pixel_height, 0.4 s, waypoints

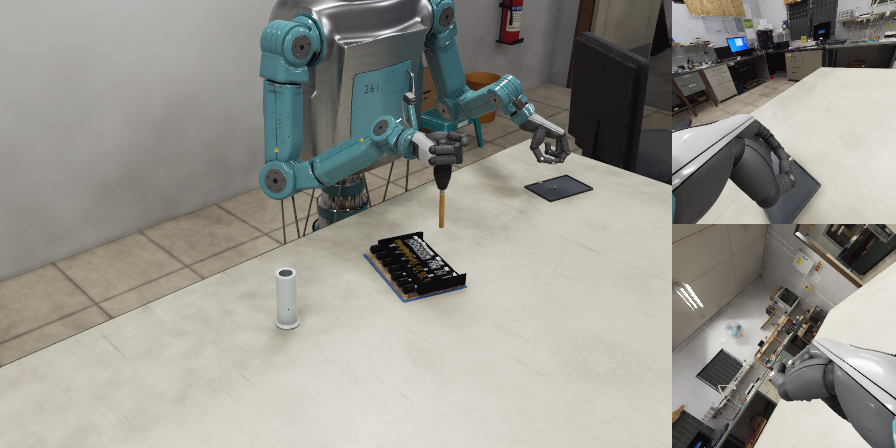R 271 552 1313, 95 -12 -28, -28 4 -96, 0, tips 36 63 103, 19 34 72, 5 33 71. L 543 746 1668, 6 85 -53, -99 -2 -15, 0, tips 18 -41 105, 19 -53 108, 7 -45 63. Base. Camera 823, 0 48 88, 100 0 0

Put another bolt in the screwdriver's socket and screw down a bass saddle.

R490130301510494494500t498503499i502510484m501511486 L541169085477526503500t501494496i501506496m500499499
